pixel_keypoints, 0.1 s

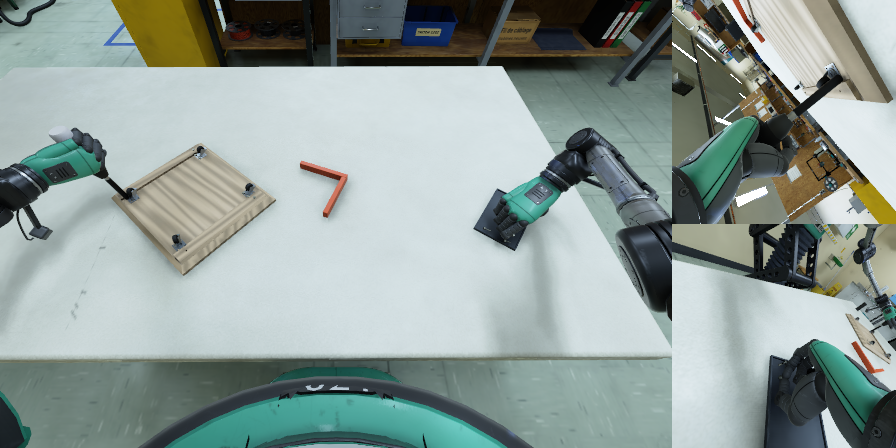R 395 23 658, -6 58 81, -84 42 -36, 0, tips 18 40 104, 19 54 105, 7 43 71, -10 41 62, -21 39 56. L -528 -177 613, -27 -75 61, -96 15 -24, 0, tips 35 -64 102, 20 -38 67, 5 -36 67, -9 -32 63, -22 -31 60. Base. Head 0 52. Camera 562, 0 -55 -84

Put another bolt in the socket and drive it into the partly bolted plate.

R702463511672511509666516509t500500500i500499500m500500497r500500498l500500498 L241433507252379505262378505t500498500i501492488m499491494r499491494l500492488 B500500500 E500500
